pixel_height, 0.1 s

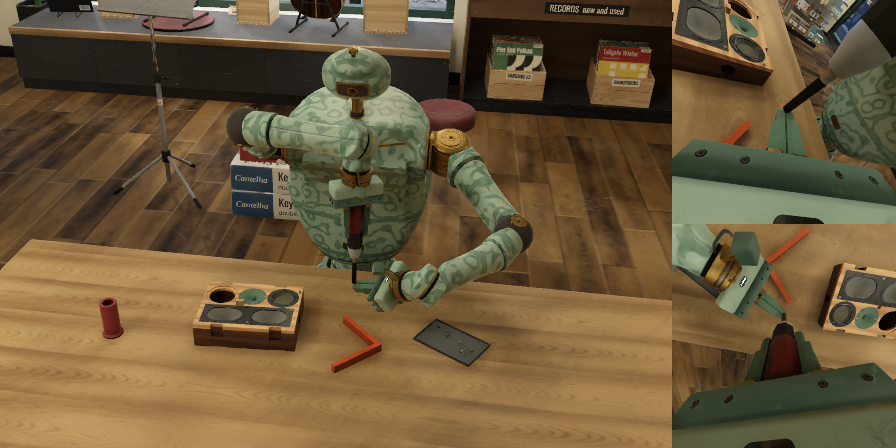R 50 840 1427, 0 100 -1, -96 0 -28, 31. L 63 990 1423, -68 43 59, 45 -39 80, 0. Base. Camera 1089, 0 50 87, 100 -1 0

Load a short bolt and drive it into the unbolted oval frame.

R354229248500560500494 L359285100499500502499 B500500500
